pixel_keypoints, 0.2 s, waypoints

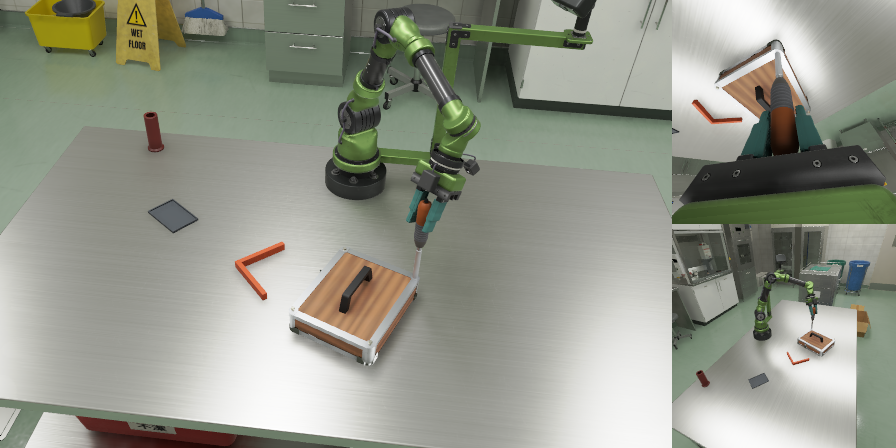R 177 -5 1370, -32 87 36, 69 48 -54, 33. Camera 1092, 3 -77 -64

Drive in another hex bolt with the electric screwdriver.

R605417500576487498591501502
